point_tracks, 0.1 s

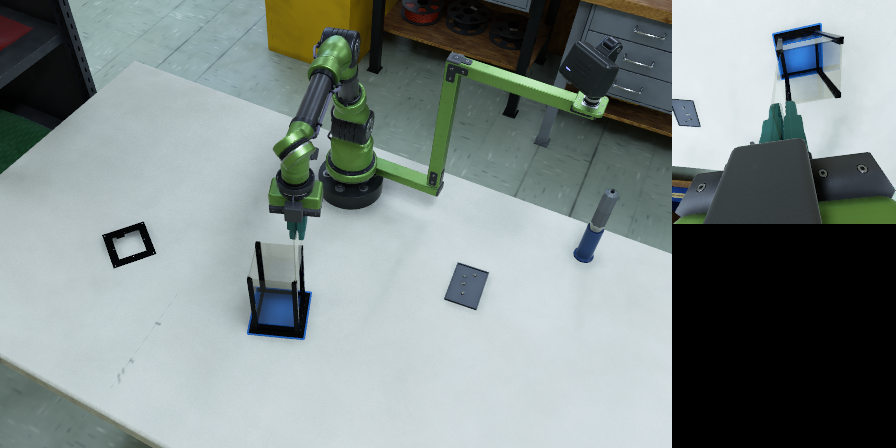R -75 13 1344, -2 64 76, -99 -9 5, 6. Camera 1326, 1 -65 -76
0: (294.9, 187.6, 1.252)
1: (303.2, 230.4, 1.343)
2: (290.0, 229.2, 1.345)

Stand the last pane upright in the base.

0: (295.5, 194.2, 1.265)
1: (302.6, 236.0, 1.356)
2: (292.4, 235.1, 1.357)
